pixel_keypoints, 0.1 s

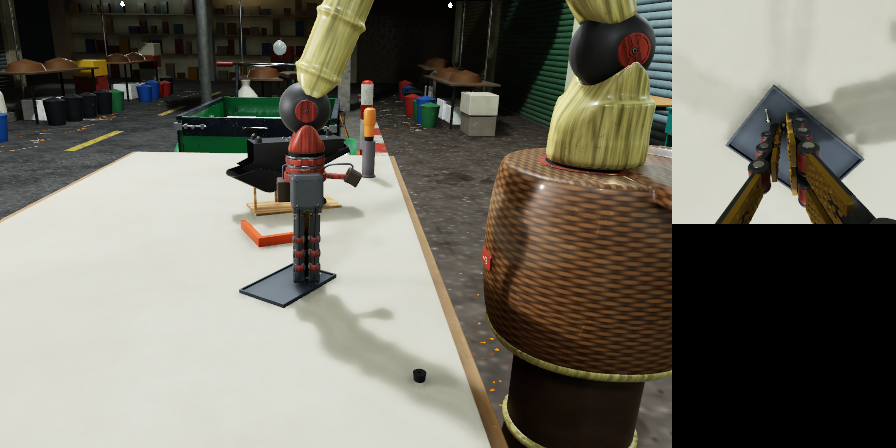R -52 80 962, -1 95 31, 13 31 -94, 6. Base. Camera 400, 1 -95 -31

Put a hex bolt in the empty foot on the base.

R469466500469561497470568502 B500500500
